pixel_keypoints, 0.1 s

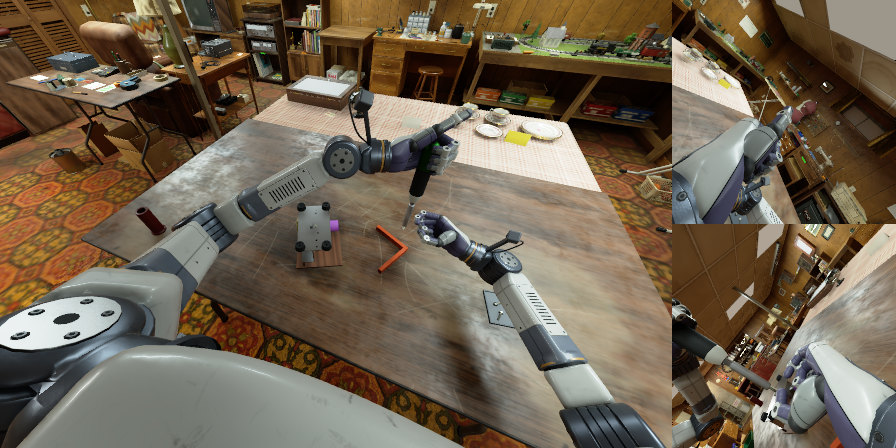R 205 10 605, -99 -4 -12, -4 -77 64, 8, tips 17 31 107, 18 63 107, 6 43 73, -10 39 64, -21 39 59. L 229 -110 405, 80 47 -38, -60 62 -50, 0, tips 65 -95 79, 22 -35 63, 5 -33 66, -12 -32 65, -28 -42 73. Base. Head 22 49. Camera 651, 0 -65 -76

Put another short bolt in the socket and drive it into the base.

R619495487576507505574498496t500500500i500500500m500500501r500500501l500500501 L554371509613410512617401512t499499500i500496496m500496493r501497496l500500499 E499500
